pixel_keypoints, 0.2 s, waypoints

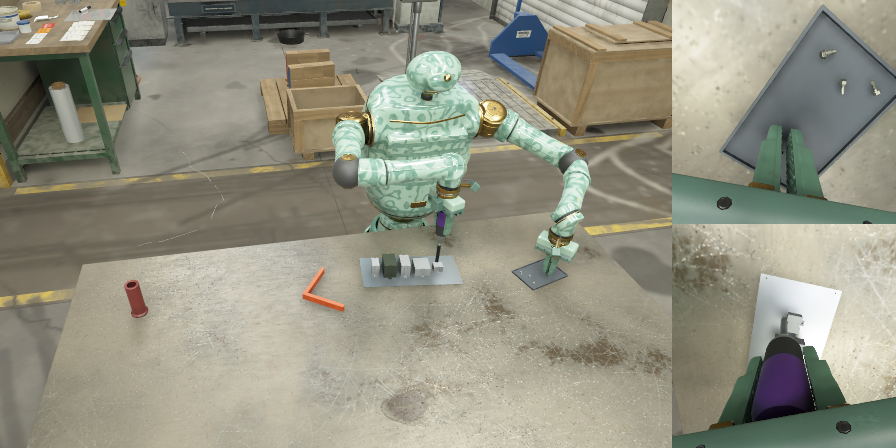R 322 9 1548, 0 81 59, 47 52 -71, 37. L 676 146 1623, -1 80 59, -77 -39 51, 7. Base. Camera 1090, 1 -80 -59

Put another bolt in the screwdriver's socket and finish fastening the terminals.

R610453500601497496608507503 L720523500705563502715570499 B500500500
